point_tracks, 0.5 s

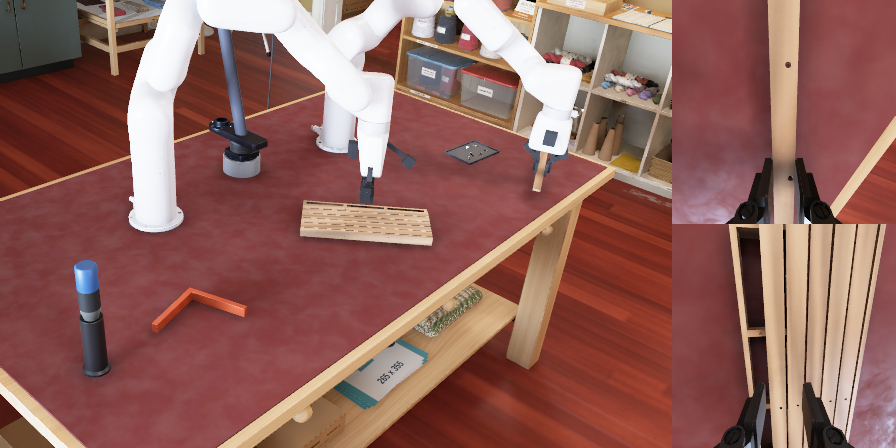R 75 -81 1804, -8 92 38, -2 38 -93, 35. L 571 -162 2063, -10 85 51, 95 24 -22, 20. Camera 915, 8 -86 -51
0: (371.0, 141.7, 1.759)
1: (365.9, 185.6, 1.830)
2: (366.2, 193.2, 1.779)
10: (552.1, 124.6, 2.002)
11: (548.4, 166.2, 2.058)
12: (533.9, 162.9, 2.067)

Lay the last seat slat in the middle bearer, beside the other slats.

0: (364.9, 133.8, 1.667)
1: (363.5, 168.2, 1.769)
2: (359.6, 182.4, 1.730)
10: (545.6, 115.0, 1.922)
11: (527.1, 155.9, 1.982)
12: (515.5, 150.6, 1.978)
